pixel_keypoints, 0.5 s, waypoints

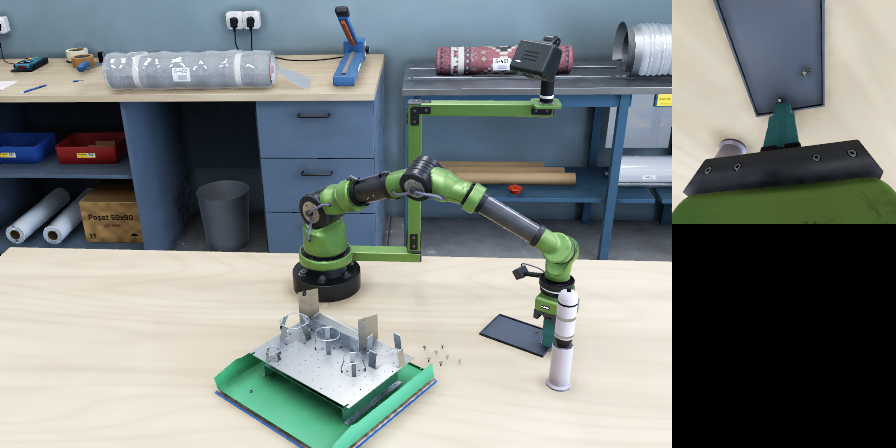R 454 247 1521, 4 90 42, 62 -35 70, 0. Camera 907, -4 -90 -42

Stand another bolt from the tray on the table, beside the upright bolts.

R712595503
